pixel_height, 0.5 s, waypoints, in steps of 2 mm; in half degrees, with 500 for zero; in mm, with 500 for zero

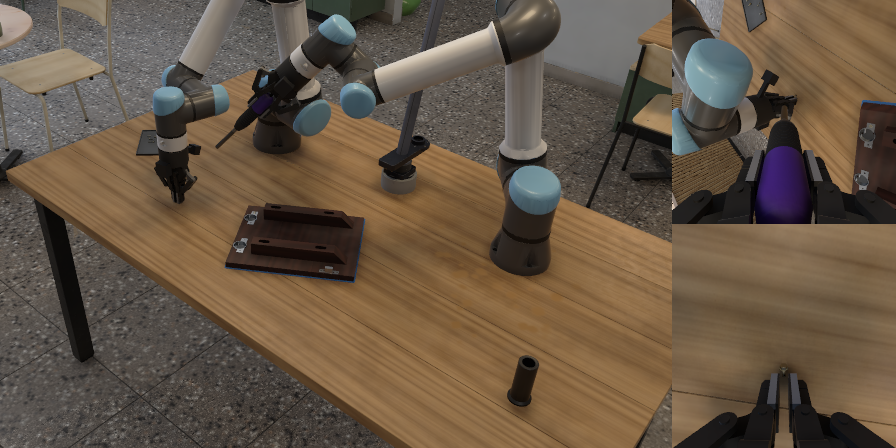R -382 1076 1602, -1 100 0, 87 1 -49, 7. L -153 801 1596, -66 74 10, 73 67 -13, 32. Camera 1866, 2 59 81, 100 -4 0

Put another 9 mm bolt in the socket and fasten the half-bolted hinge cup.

R177195392500500500502 L260104533500500500490
